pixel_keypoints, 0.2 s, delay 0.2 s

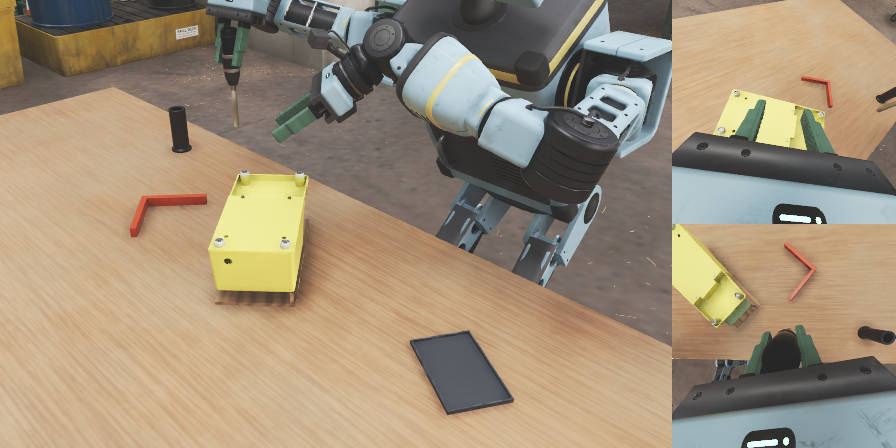R -208 -321 1276, -19 96 23, -84 -28 47, 32. L -84 -155 1044, -81 51 30, 0 -51 86, 50. Base. Camera 656, 0 -86 -51

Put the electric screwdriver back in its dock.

R377147548370236556364232545 L507286499448339499445363499 B500500500
